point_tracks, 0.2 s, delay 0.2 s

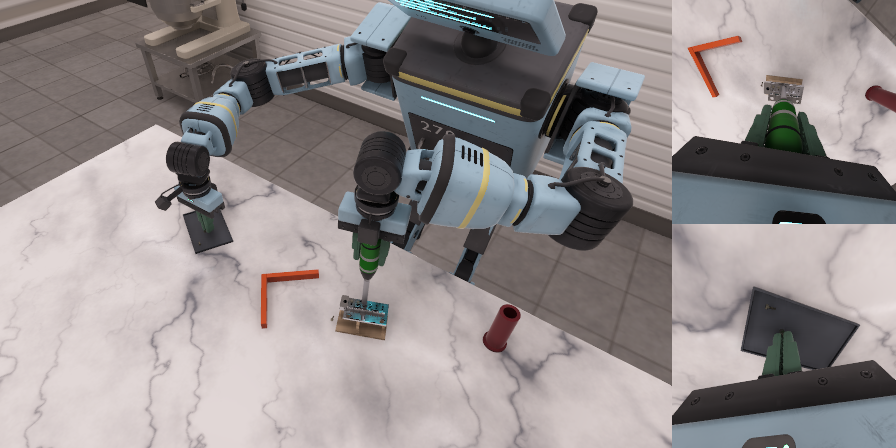R -324 5 1075, -1 70 71, -84 -39 37, 2. L 61 56 769, -2 70 72, 95 23 -20, 35. Base. Camera 798, 1 -70 -71
0: (196.4, 189.1, 0.990)
1: (210.1, 226.8, 1.071)
2: (203.7, 223.5, 1.079)
10: (374.3, 205.9, 0.683)
11: (383.8, 257.7, 0.764)
12: (354.2, 250.4, 0.775)
base: (0.000, 0.000, 0.000)

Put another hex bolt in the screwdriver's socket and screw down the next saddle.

0: (196.2, 189.3, 0.990)
1: (209.8, 226.9, 1.071)
2: (203.8, 223.8, 1.079)
10: (373.8, 208.7, 0.687)
11: (374.0, 257.5, 0.772)
12: (363.3, 254.8, 0.776)
